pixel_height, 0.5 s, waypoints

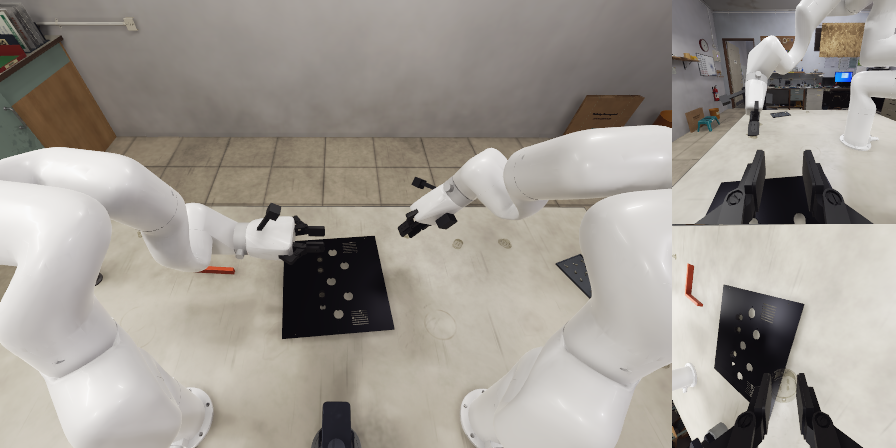R 201 662 567, -56 83 0, 78 53 33, 26. L -51 590 472, 100 0 -1, -1 0 -100, 39. Camera 806, 0 75 66, 100 0 0

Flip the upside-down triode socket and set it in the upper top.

R395231171452551534490 L313238216500500500500
